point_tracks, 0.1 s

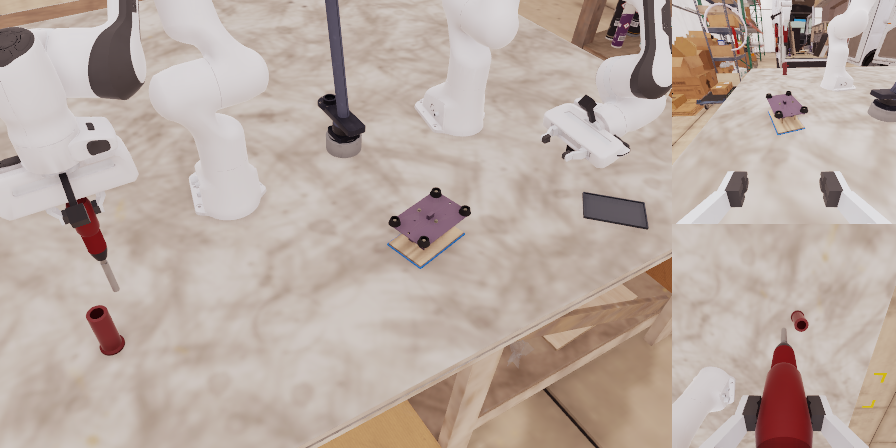R -404 -21 881, 1 71 70, -88 34 -34, 37. L 514 -180 1291, -90 41 -17, -41 -63 65, 60. Camera 1705, 0 -72 -70
0: (51.9, 148.6, 0.797)
1: (98.0, 203.8, 0.891)
2: (60.8, 216.0, 0.871)
10: (598.6, 125.7, 1.311)
11: (544.9, 136.4, 1.317)
12: (568.2, 155.2, 1.265)

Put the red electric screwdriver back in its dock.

0: (28.7, 163.5, 0.793)
1: (73.6, 219.0, 0.885)
2: (42.2, 229.1, 0.868)
10: (598.5, 125.8, 1.311)
11: (544.9, 136.4, 1.318)
12: (568.2, 155.2, 1.265)
